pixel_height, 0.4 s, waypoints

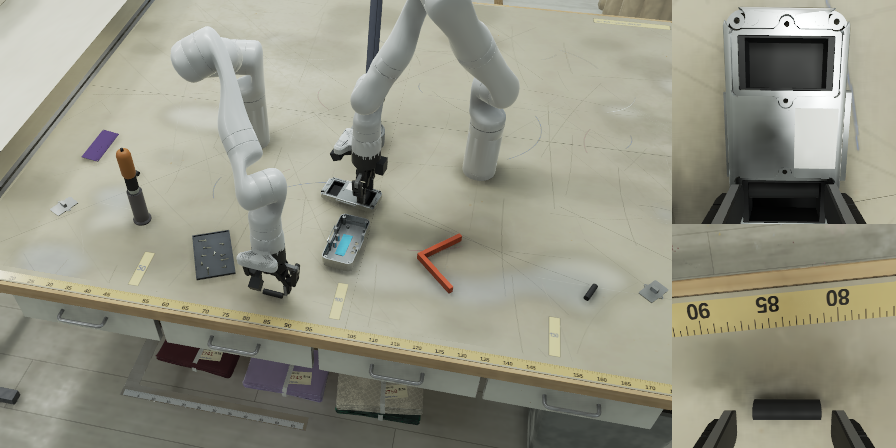R -161 1286 1040, 0 100 0, -95 0 30, 62. L 66 1285 1359, 0 100 0, 40 0 92, 54. Camera 1328, -1 72 69, 100 1 0

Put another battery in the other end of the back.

R271286031500500501500 L364189043
